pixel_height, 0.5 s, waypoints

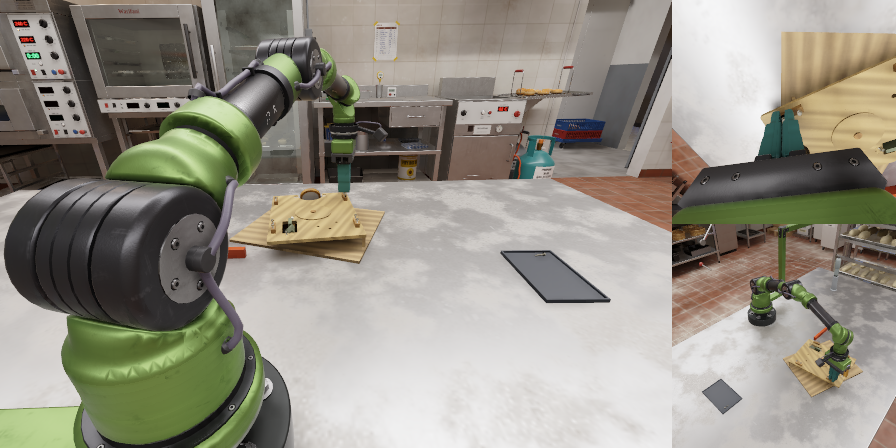R 18 250 754, 0 100 0, -13 1 -99, 6. Camera 314, -1 43 90, 100 1 0

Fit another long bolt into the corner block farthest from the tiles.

R343186063500500500501
